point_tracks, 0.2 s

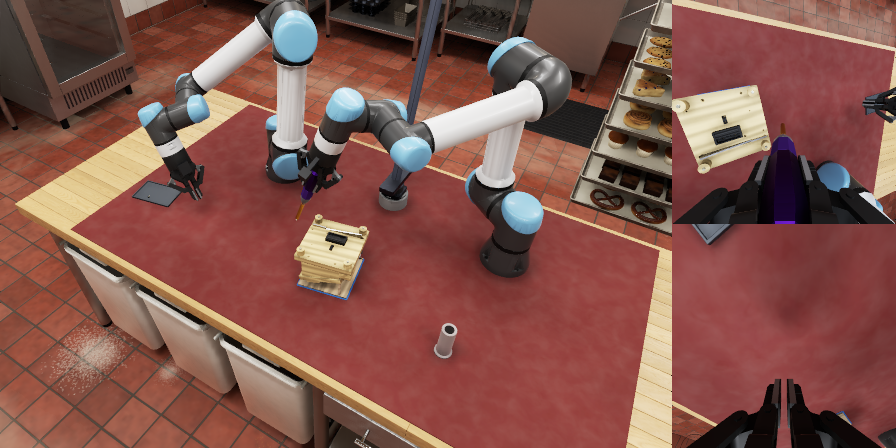R -452 -101 1568, 33 81 49, 77 -53 35, 6. L -63 -112 1288, -31 55 78, -80 -59 10, 30. Camera 1143, 2 -72 -70
0: (176.2, 159.1, 1.509)
1: (190.9, 193.7, 1.563)
2: (197.9, 189.6, 1.572)
10: (324.5, 150.6, 1.195)
11: (303.7, 175.3, 1.291)
12: (318.7, 186.4, 1.286)

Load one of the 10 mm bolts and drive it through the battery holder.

0: (166.8, 155.1, 1.521)
1: (178.9, 189.1, 1.584)
2: (187.0, 185.4, 1.591)
10: (328.2, 141.1, 1.185)
11: (314.1, 172.3, 1.280)
12: (326.9, 179.7, 1.271)
